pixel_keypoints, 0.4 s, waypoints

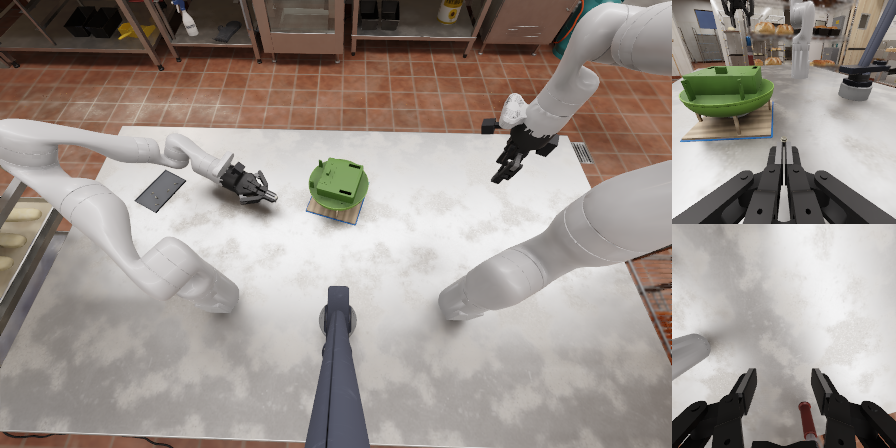R 409 -140 684, -1 44 90, 44 -81 40, 60. L -208 -87 868, 90 44 6, -37 83 -42, 2. Camera 805, 0 -44 -90

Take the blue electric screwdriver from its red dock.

R782370453733443461738407461 L398432500433459502434455498
